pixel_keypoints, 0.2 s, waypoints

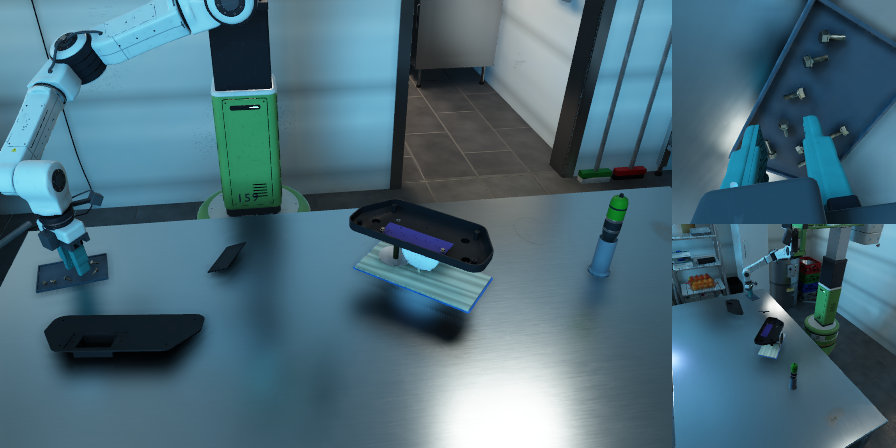R -567 90 1331, 5 79 61, -84 -30 45, 30. Base. Camera 844, 0 -84 -55

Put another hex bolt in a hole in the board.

R228495504250566503237557500 B500500500
